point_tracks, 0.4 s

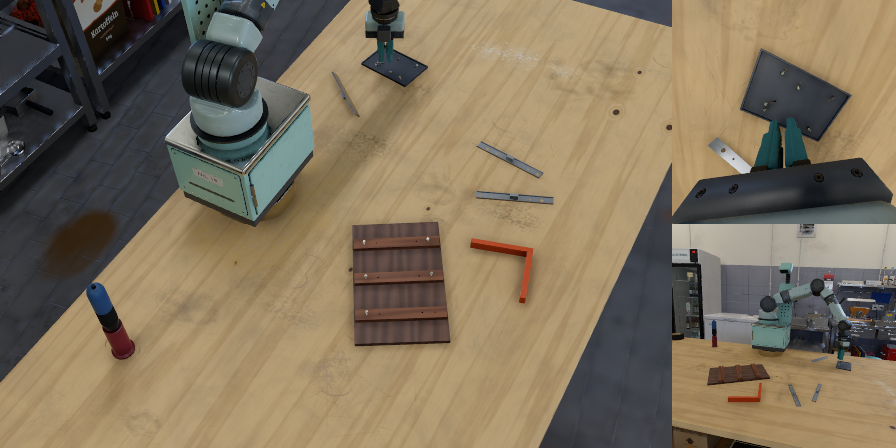R 128 -433 2190, 6 64 77, 99 4 -11, 10. Camera 1465, -6 -64 -77
0: (383.8, 16.0, 2.098)
1: (378.9, 54.5, 2.192)
2: (390.6, 54.7, 2.188)

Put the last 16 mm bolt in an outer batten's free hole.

0: (385.5, 14.3, 2.108)
1: (381.3, 54.9, 2.196)
2: (391.2, 50.7, 2.204)
